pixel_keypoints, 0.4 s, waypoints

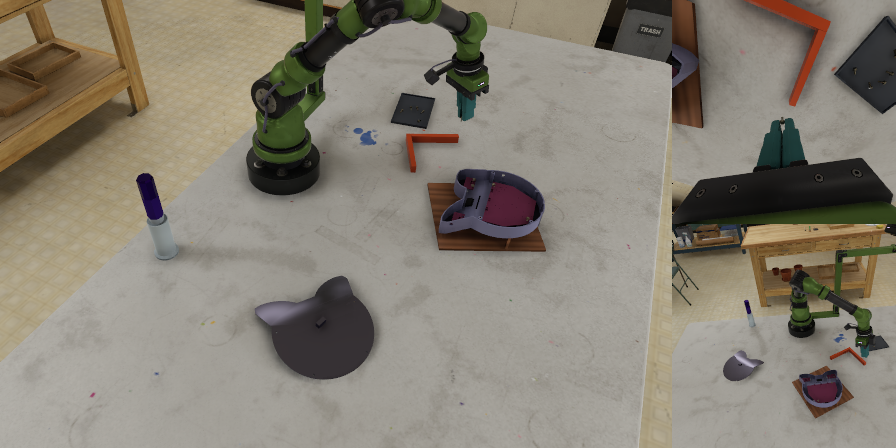R 311 -266 1291, 15 65 74, -47 -62 63, 6. Camera 811, 1 -71 -70

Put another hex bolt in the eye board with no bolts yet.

R637300410634369421625365415
